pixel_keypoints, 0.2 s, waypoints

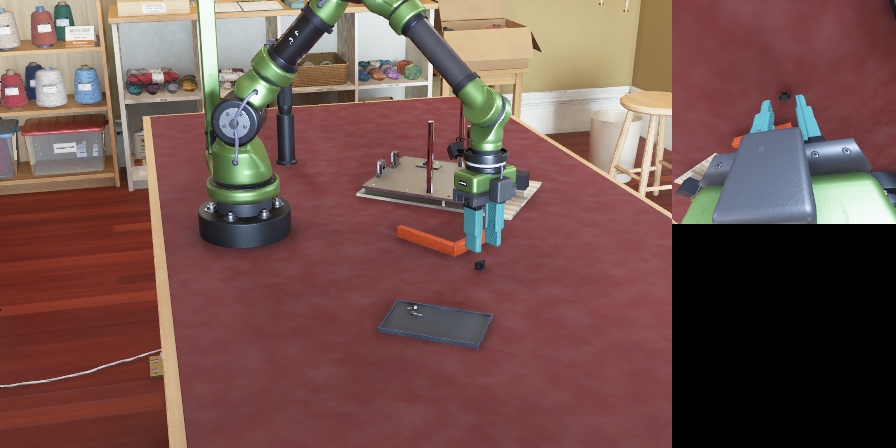R 241 26 1452, 3 94 35, -81 22 -54, 34. Camera 617, -1 -93 -37

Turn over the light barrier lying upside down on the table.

R661425481662518493638530493
